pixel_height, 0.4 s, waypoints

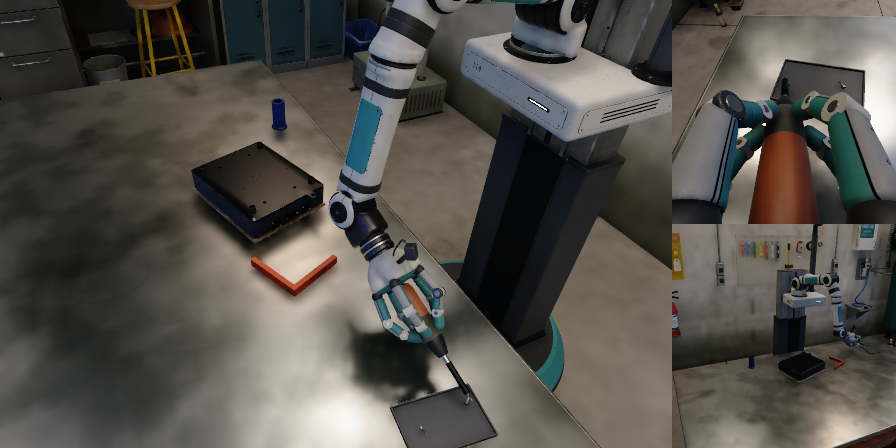R 174 691 534, 52 47 -71, -66 75 2, 30, tips 0 -22 146, 22 -6 146, 14 20 146, -13 20 147, -22 -6 146. Base. Camera 773, 2 65 76, 100 -2 0

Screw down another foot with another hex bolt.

R405286112527515491485t498518491i474510484m478475478r522470474l530513478 B500500500
